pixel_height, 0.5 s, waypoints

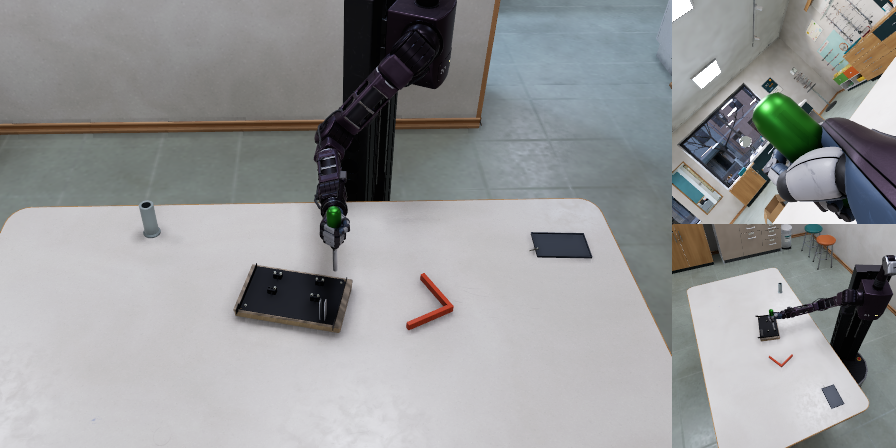R 40 1081 1179, 65 -6 -76, -76 -7 -65, 0, tips 29 54 86, 17 31 57, 5 30 57, -7 27 54, -18 26 51. Base. Camera 1328, 0 66 75, 100 -1 0

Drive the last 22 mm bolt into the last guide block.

R396232221533479495500t499501498i501508487m499510492r498509492l500508489 B500500500
